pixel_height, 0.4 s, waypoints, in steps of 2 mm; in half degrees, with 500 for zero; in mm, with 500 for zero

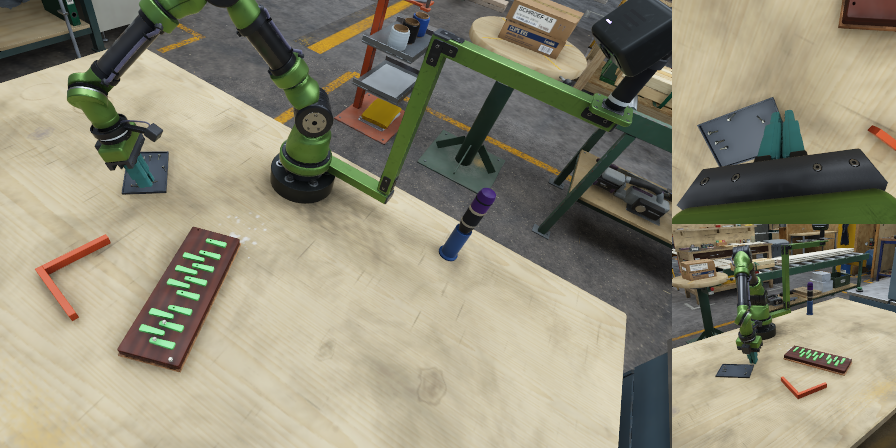R -322 646 633, 26 97 2, 6 1 -100, 6. Camera 1460, 13 74 65, 98 -18 0

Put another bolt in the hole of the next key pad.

R152194410508439476494
